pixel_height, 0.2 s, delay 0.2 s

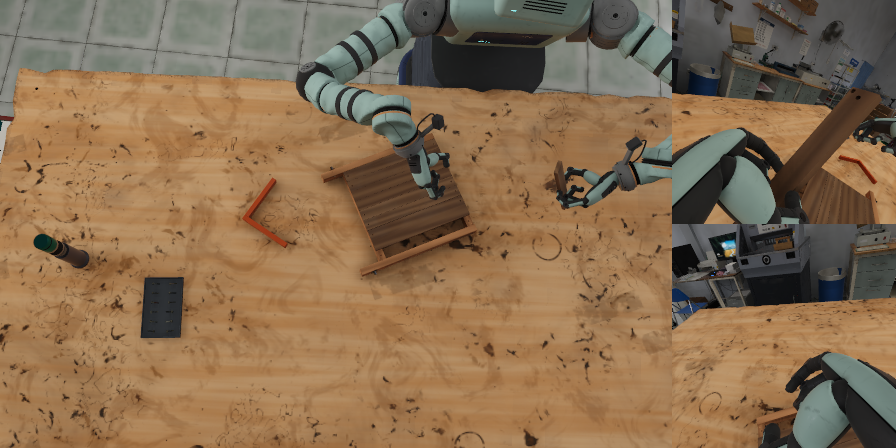R 245 1207 415, 77 63 8, -15 30 -94, 24, tips 13 14 91, 14 64 91, 6 37 62. L 485 1210 400, -82 42 38, 37 -12 92, 13, tips 14 -22 91, 14 -56 91, 5 -38 53. Base. Camera 1466, 1 97 25, 100 -1 0

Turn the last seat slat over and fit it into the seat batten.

R476163297507509468501t500500500i500500500m500500499 L549163299523478516487t501489496i502510496m500500500
